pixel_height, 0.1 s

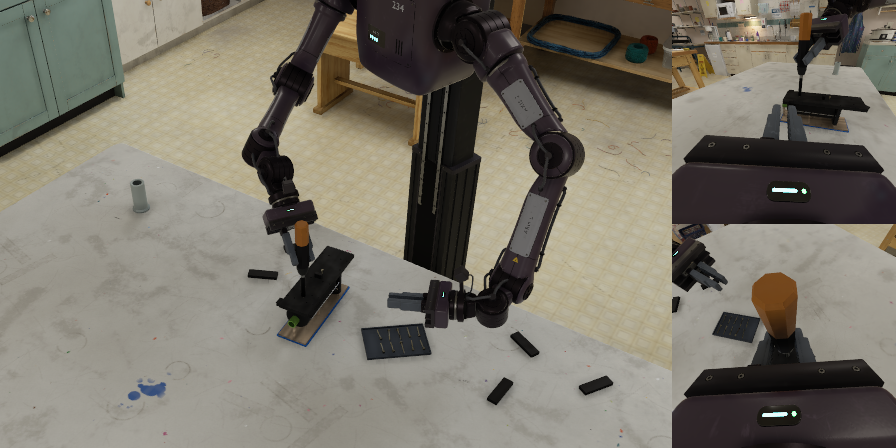R -60 1127 1345, 31 63 -71, -92 0 -40, 28. L 138 1164 1250, -97 10 20, 21 10 97, 10. Base. Camera 1332, 1 61 79, 100 -1 0

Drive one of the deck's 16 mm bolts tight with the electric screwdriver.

R302259199502500500472 L393299167500500500500 B500500500
